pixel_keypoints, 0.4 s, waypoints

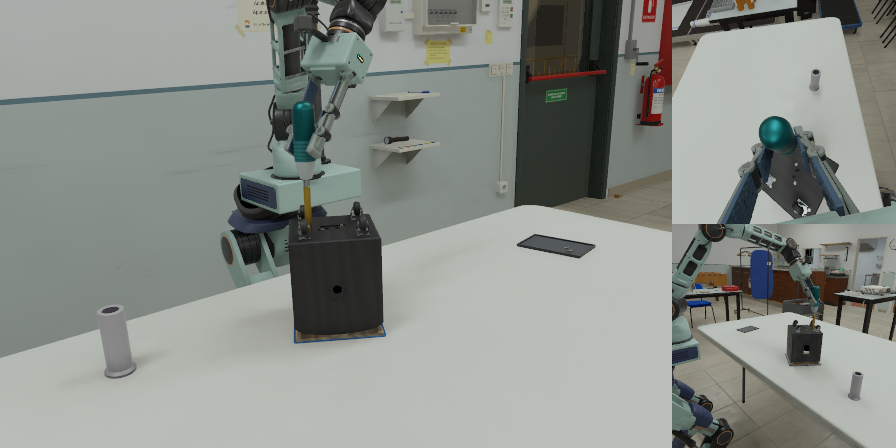R -48 -130 915, -33 92 -20, -77 -14 62, 35. Base. Camera 1216, -5 -96 -28

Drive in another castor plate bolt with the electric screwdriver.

R495278495481379500460377494 B500499500
